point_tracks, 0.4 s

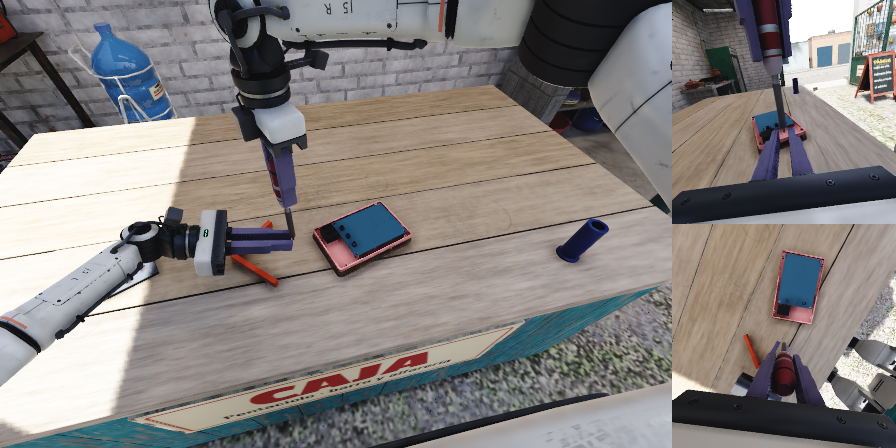R -90 -55 491, 0 65 76, 52 65 -56, 30. L -104 34 592, 96 0 29, 19 74 -64, 16. Base. Camera 560, 0 -65 -76
0: (271.3, 128.6, 0.400)
1: (277.5, 183.0, 0.505)
2: (289.6, 199.9, 0.477)
10: (223.8, 240.1, 0.558)
11: (285.9, 246.2, 0.580)
12: (284.5, 232.7, 0.604)
base: (0.000, 0.000, 0.000)

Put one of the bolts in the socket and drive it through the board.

0: (276.5, 121.4, 0.395)
1: (285.1, 182.7, 0.491)
2: (290.6, 189.4, 0.480)
10: (209.9, 235.5, 0.542)
11: (273.8, 241.0, 0.573)
12: (273.3, 233.2, 0.586)
